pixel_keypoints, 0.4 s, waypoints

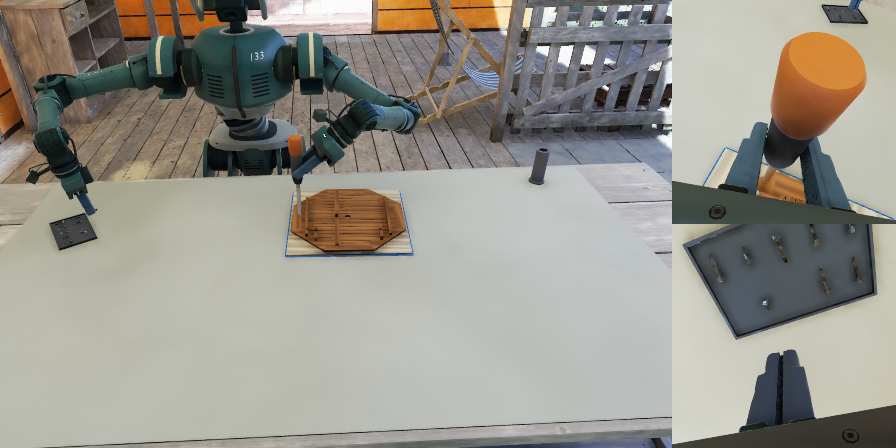R -665 -39 1392, 16 78 61, -47 -48 74, 2. L -95 -133 1272, -77 61 20, -22 -54 81, 29. Base. Camera 793, -1 -83 -55

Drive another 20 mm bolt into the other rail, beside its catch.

R258416493289467497289463493 L474345495436390487437394505 B500500500
